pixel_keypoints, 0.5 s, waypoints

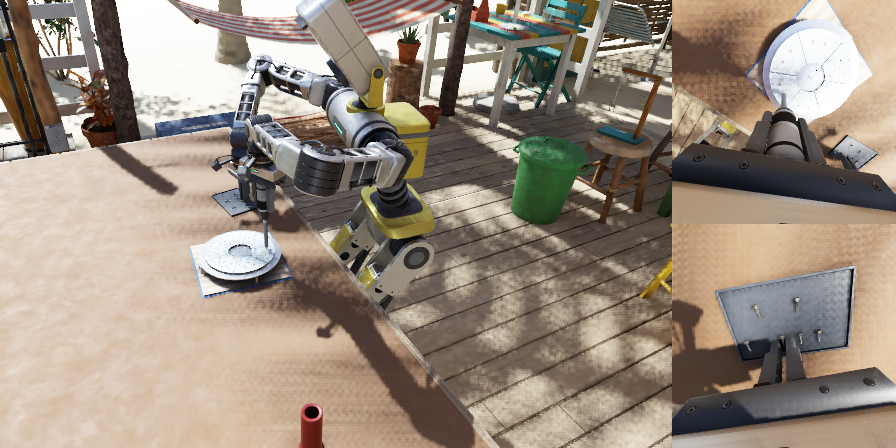R -296 -86 1655, -4 83 55, -65 -45 62, 7. L -184 -50 1307, -4 83 55, -81 -35 47, 33. Base. Camera 873, 4 -83 -55

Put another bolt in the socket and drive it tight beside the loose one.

R406410500410461502407457499 L426409502421467500435475504
